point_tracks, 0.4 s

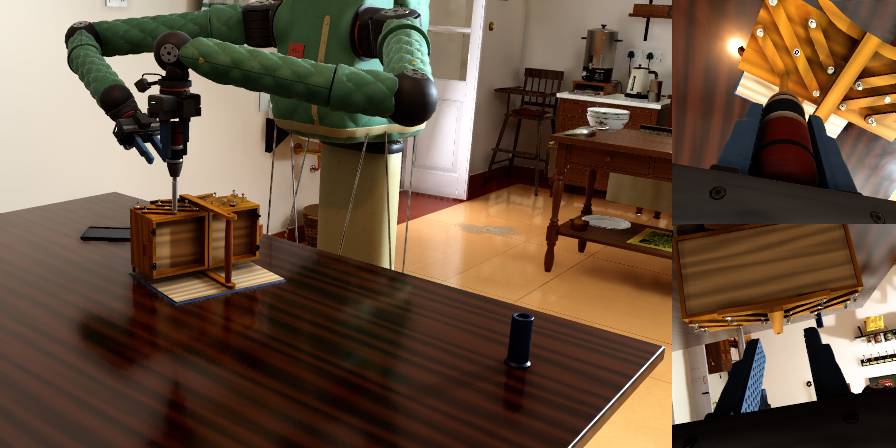R -436 -163 1953, 58 72 -39, 68 -16 71, 33. L -348 -158 1727, -6 96 27, 60 -18 78, 35. Camera 631, 5 -96 -27
0: (132.6, 123.3, 2.000)
1: (146.9, 157.5, 1.934)
2: (165.3, 155.2, 1.972)
10: (173.8, 93.7, 1.695)
11: (183.2, 148.3, 1.748)
12: (163.7, 151.1, 1.705)

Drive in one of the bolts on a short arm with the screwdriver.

0: (132.7, 123.2, 1.999)
1: (147.0, 157.4, 1.934)
2: (165.4, 155.1, 1.972)
10: (173.5, 95.3, 1.695)
11: (181.4, 150.0, 1.746)
12: (165.4, 152.4, 1.710)
